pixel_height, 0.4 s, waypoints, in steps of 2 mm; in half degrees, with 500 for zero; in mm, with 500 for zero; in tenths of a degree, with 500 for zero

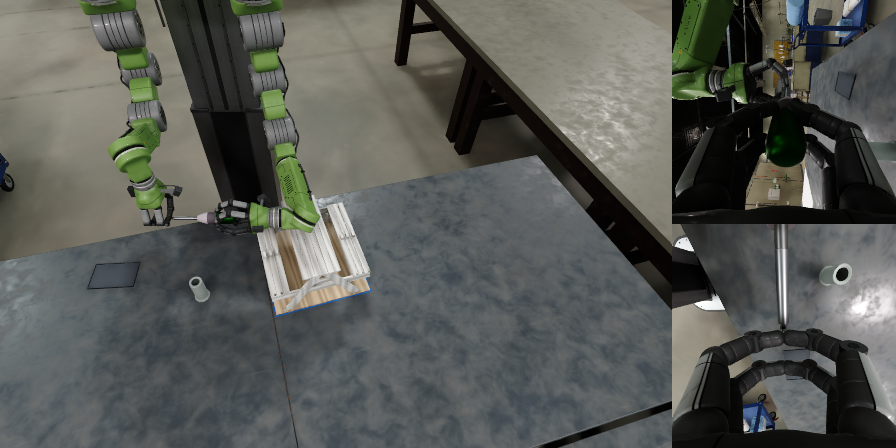R -502 909 739, 0 100 0, 1 0 -100, 0, tips 18 -6 130, 18 7 130, -18 5 129, -18 -5 129. L -340 900 737, -100 -4 -3, -4 100 0, 7, tips 23 11 142, 18 -13 143, -18 -5 140, -18 11 142. Base. Camera 1909, 0 78 62, 100 0 0

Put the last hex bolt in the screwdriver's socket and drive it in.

R163218500t500512491i500479483m500481486r500519486 L215217505502500500493t495486492i500527485m500518488r500475485 B500500500
